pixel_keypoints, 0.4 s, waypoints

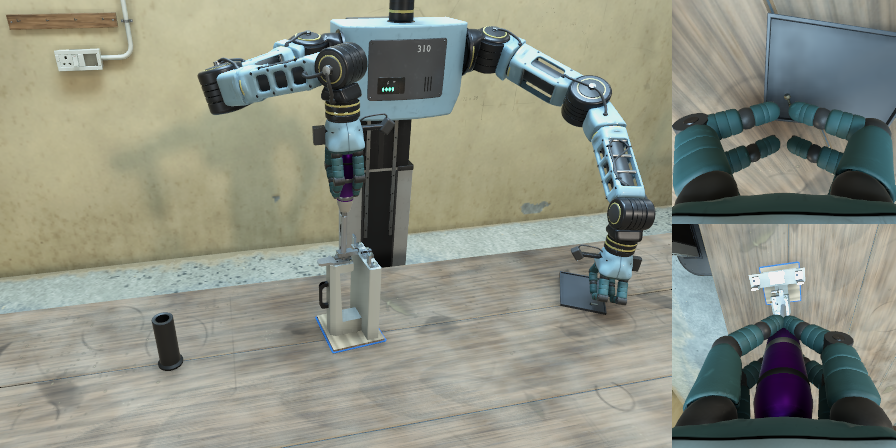R 16 -64 938, 3 88 47, 21 45 -87, 0, tips 20 -7 130, 19 5 131, -19 7 129, -19 -8 129. L 601 174 1158, -3 88 47, 24 -45 86, 6, tips 19 11 109, 19 -11 109, -19 -11 109, -19 11 109. Base. Camera 709, 0 -89 -46

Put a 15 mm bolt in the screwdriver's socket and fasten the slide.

R506356502507447502509453502t499508496i500485492m500490496r500511495 L777546500761607502763620497t500499499i500501500m500500500r500500500
